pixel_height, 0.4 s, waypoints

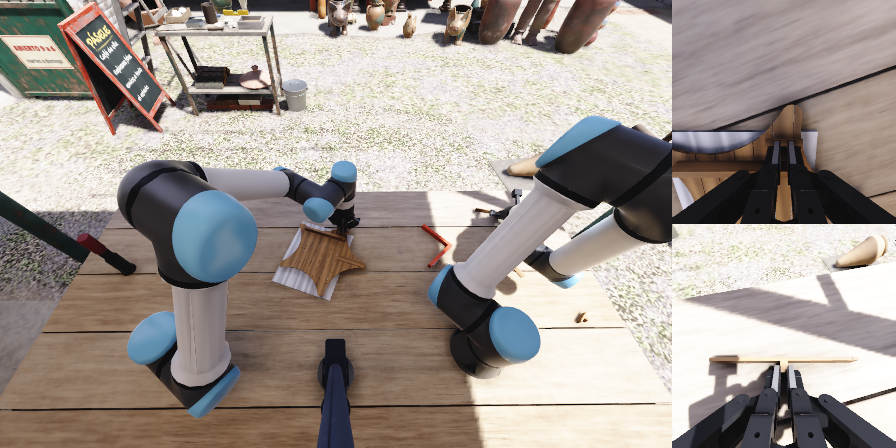R 654 827 639, 14 79 60, 97 0 -22, 7. L 23 799 562, 0 100 0, 94 0 -33, 7. Camera 855, 0 81 59, 100 0 0

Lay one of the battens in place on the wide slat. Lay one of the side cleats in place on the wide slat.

R498215028500500500493 L341227052500500500494
